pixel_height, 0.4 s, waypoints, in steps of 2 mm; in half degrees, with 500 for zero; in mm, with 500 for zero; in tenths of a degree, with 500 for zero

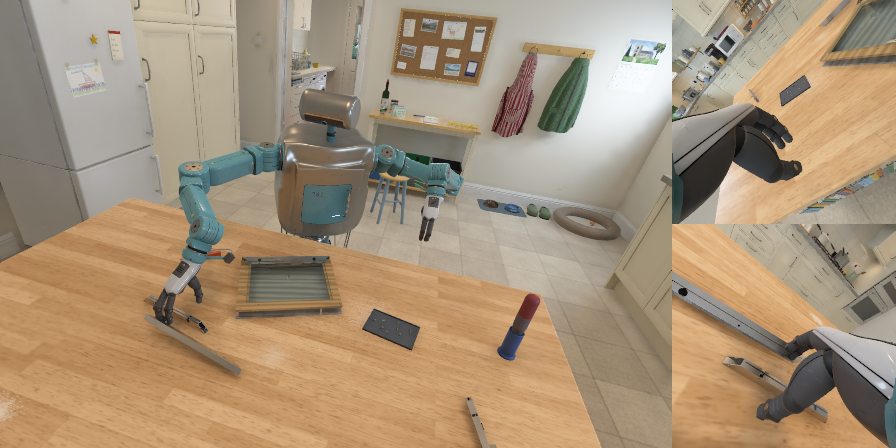R -343 694 707, 0 100 0, -56 0 -83, 83, tips 15 -1 124, 24 95 126, 6 100 125. L 369 589 1045, 1 100 0, 18 0 98, 30, tips 16 -24 124, 24 -69 125, 7 -70 125. Base. Camera 1501, 5 48 87, 99 -10 0

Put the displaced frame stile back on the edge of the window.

R183308403500500500501t500500500i500499500m501500500 L422233456500500500501t500501500i500500500m500499500 B500500500
